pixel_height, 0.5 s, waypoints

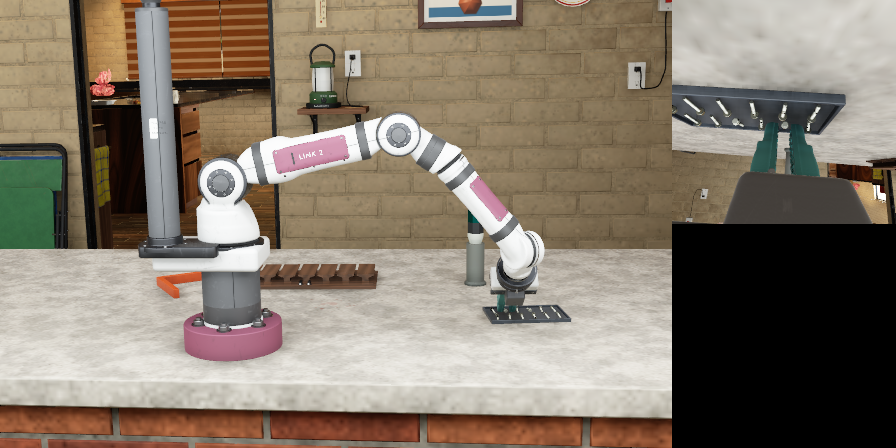R 314 467 1635, 5 61 79, -100 0 6, 10. Camera 487, 0 18 98, 100 2 0

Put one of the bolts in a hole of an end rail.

R506305017500499500500
